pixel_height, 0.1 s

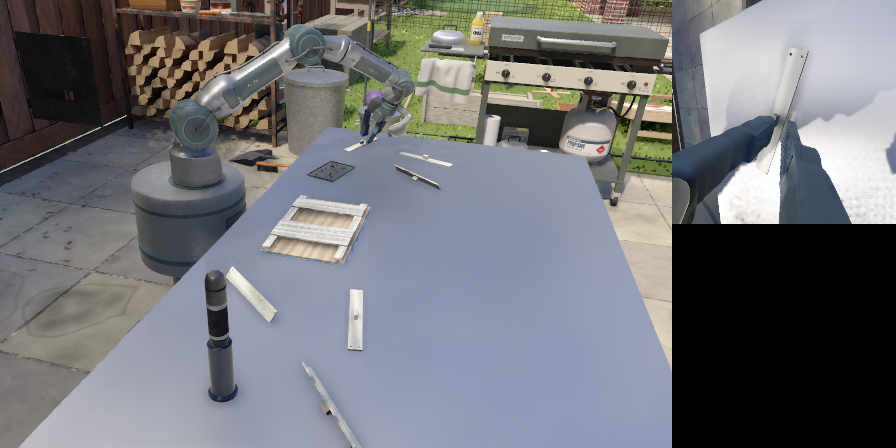R 142 637 1943, -38 88 28, 71 47 -52, 13. Base. Camera 668, 2 45 89, 100 -4 0

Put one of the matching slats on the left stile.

R367133046498489498500 B500500500
